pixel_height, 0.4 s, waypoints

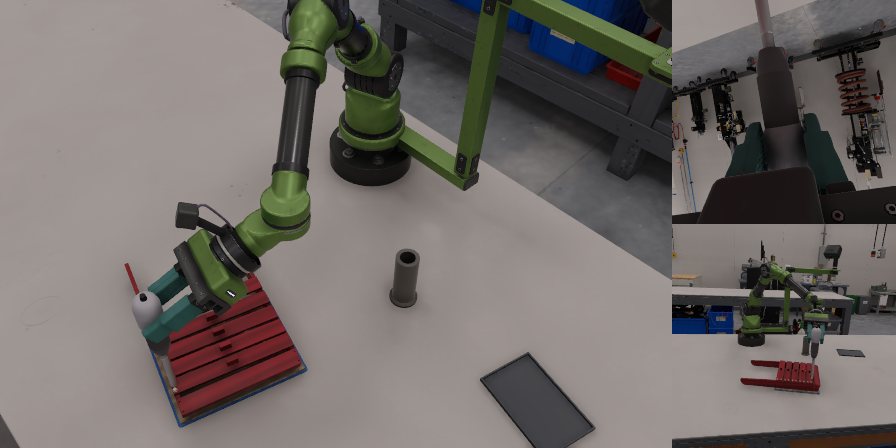R -236 688 483, -79 46 -41, 46 0 -89, 35. Camera 910, 0 73 68, 100 0 0

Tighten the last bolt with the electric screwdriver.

R150319218500500500466
